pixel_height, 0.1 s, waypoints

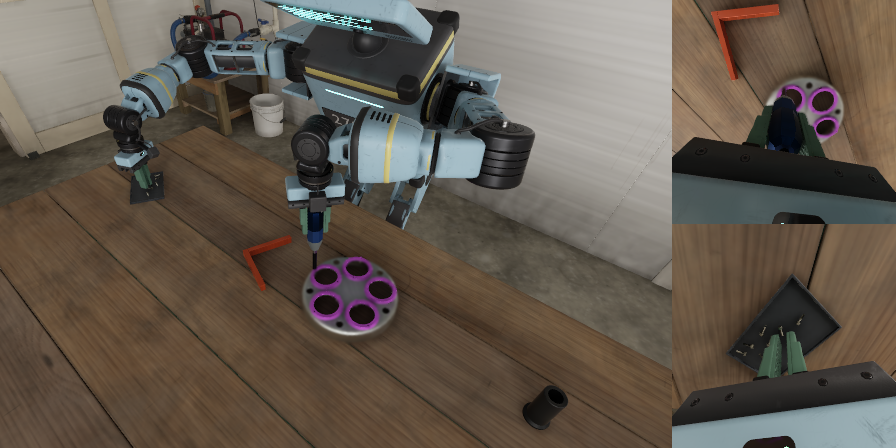R -563 687 936, -1 100 0, -24 0 -97, 10. L -24 533 587, 0 100 0, 98 0 19, 33. Base. Camera 713, 3 67 75, 100 -4 0

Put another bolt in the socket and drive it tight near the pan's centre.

R145184019500500500501 L314226180500500500467 B500500500
